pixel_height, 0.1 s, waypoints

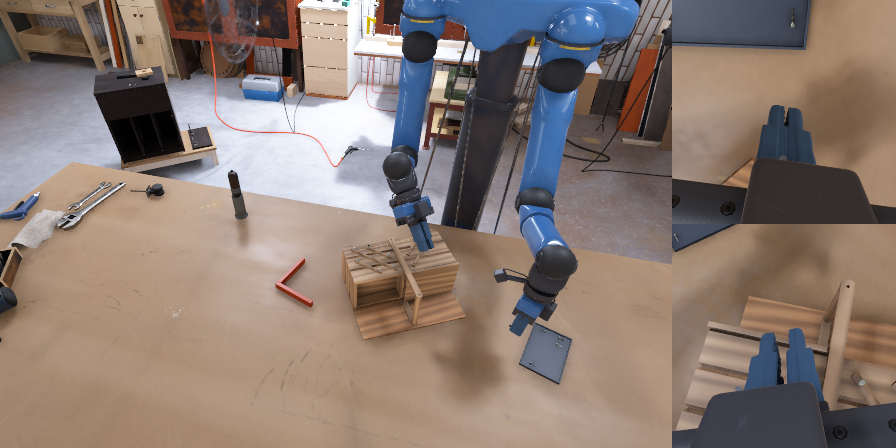R 228 754 757, 33 72 -61, -82 -10 -56, 10. L 437 856 570, -10 99 -7, -66 -12 -74, 2. Base. Camera 948, -1 67 75, 100 1 0

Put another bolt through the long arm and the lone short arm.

R431263214475475501500 L481313128513506531498 B500500500
